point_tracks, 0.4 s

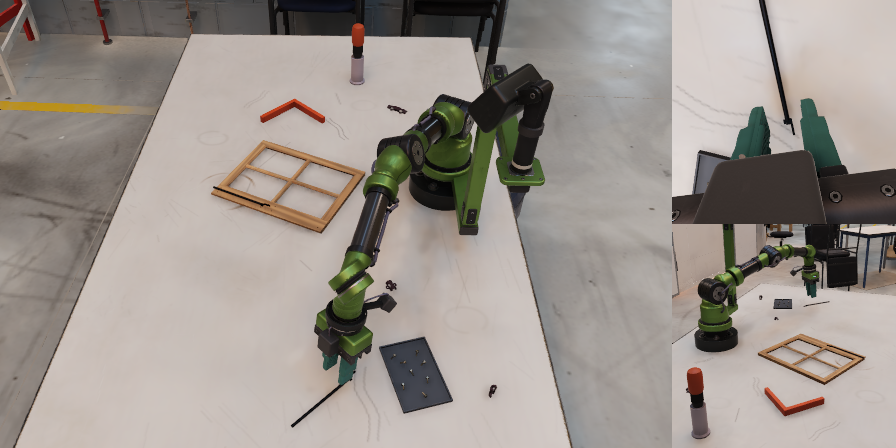R 4 263 1146, -9 78 62, -68 -51 53, 30. Camera 1043, -1 -72 -69
0: (343.8, 322.7, 1.071)
1: (346.5, 376.5, 1.132)
2: (327.7, 359.1, 1.159)

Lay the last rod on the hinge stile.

0: (343.9, 330.0, 1.080)
1: (346.7, 383.3, 1.140)
2: (327.9, 366.1, 1.167)
